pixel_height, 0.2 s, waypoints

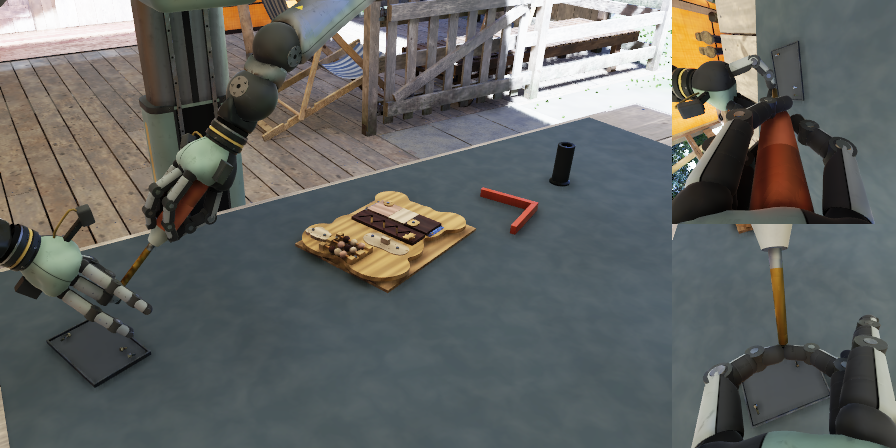R -331 543 746, 60 71 37, 52 0 -85, 0, tips 0 -8 128, 23 87 141, 0 6 130, -23 77 145. L -252 459 795, -54 77 -34, 65 64 40, 27, tips 0 15 144, 23 0 146, 0 -30 147, -23 -1 146. Base. Camera 644, 0 50 87, 100 0 0

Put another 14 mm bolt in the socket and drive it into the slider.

R120288103500500500501t500503498i500503498m500496497r500500500 L168227183500500500485t500483492i500499501m500527491r500500500 B500500500
